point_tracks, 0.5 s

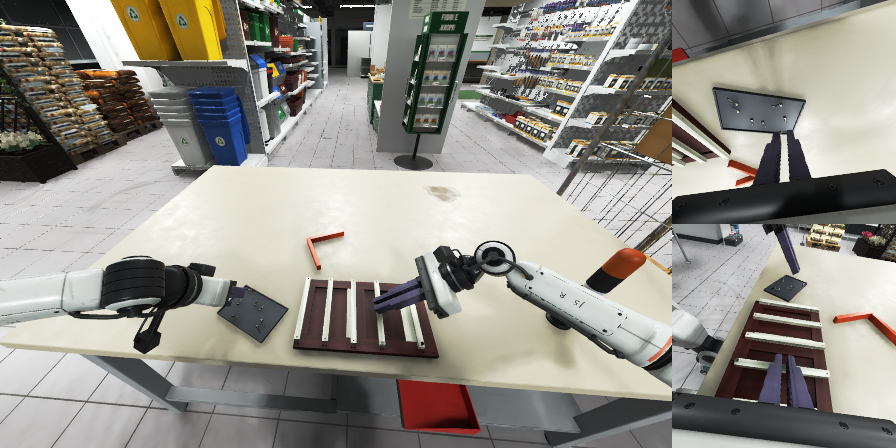R 106 193 538, -75 49 45, 6 -62 78, 9. L -244 166 550, 11 33 94, -98 -9 15, 11. Base. Head 4 38. Camera 521, 0 -79 -61
0: (425.8, 285.3, 0.484)
1: (379.8, 309.3, 0.527)
2: (378.7, 298.5, 0.550)
10: (202.4, 288.2, 0.438)
11: (229.3, 290.0, 0.553)
12: (241.0, 291.7, 0.548)
base: (0.000, 0.000, 0.000)
head: (0.069, 0.662)

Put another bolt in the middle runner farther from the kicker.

0: (425.4, 286.1, 0.485)
1: (379.8, 310.4, 0.527)
2: (378.7, 299.4, 0.551)
10: (203.7, 293.0, 0.448)
11: (229.4, 293.3, 0.563)
12: (240.9, 295.3, 0.559)
